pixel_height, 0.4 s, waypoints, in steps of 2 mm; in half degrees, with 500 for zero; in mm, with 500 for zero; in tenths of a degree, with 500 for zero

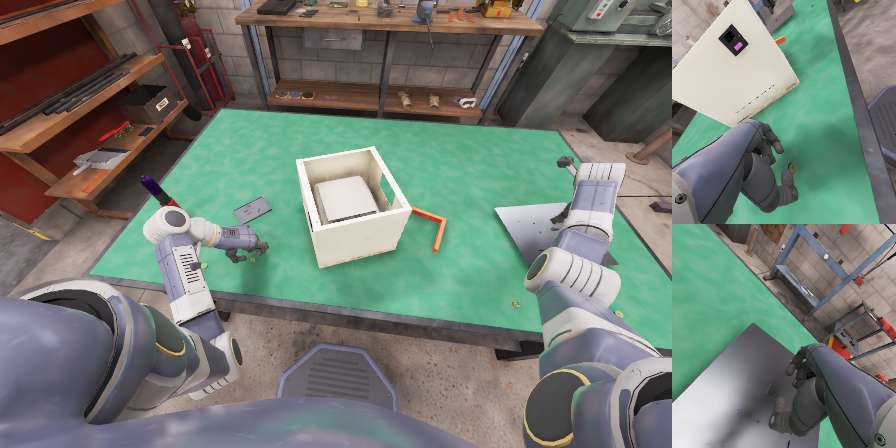R 700 558 399, 0 100 0, 100 0 9, 20, tips 17 23 106, 17 72 108, 6 44 75, -10 40 66, -22 39 59. L -250 600 304, 0 100 0, -92 0 -39, 14, tips 17 -26 106, 18 -67 108, 6 -44 74, -10 -40 66, -22 -39 60. Base. Camera 1381, 0 82 58, 100 0 0

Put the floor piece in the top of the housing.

R553230389500502500501t500500500i500500500m500500500r500500501l500500500 L251256390500500500501t501500501i500500500m500500500r500500500l500500500
